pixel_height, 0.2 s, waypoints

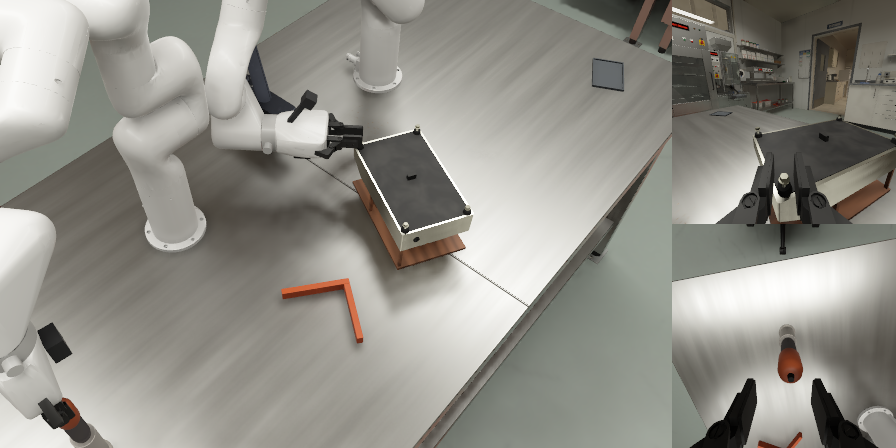R -381 819 351, 1 100 0, -63 0 78, 55. L 33 922 954, 100 0 -7, -7 0 -100, 20. Camera 1065, 0 79 62, 100 0 0

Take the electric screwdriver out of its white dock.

R048396246 L349132153500500501500
